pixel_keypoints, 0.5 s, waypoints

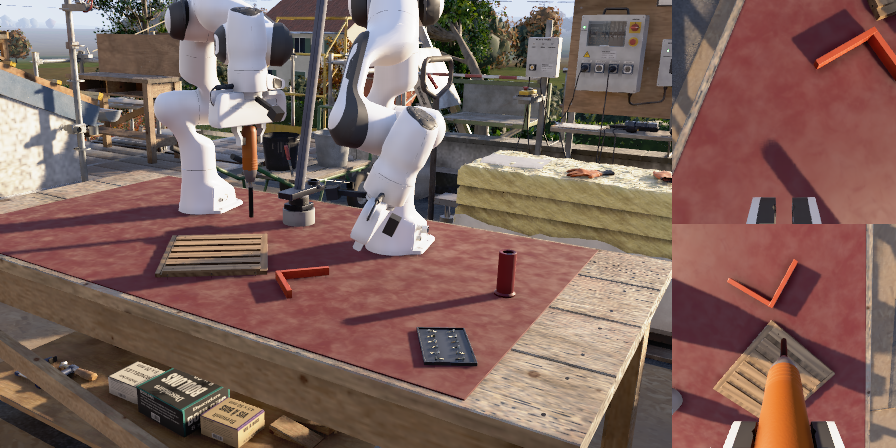R -199 -194 1540, -1 96 28, -69 20 -70, 35. L 50 36 1360, -40 84 36, 25 -27 93, 11. Camera 1341, 1 -96 -28

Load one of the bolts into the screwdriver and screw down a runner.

R412292500420370497406373502 L601530429598617425599627422
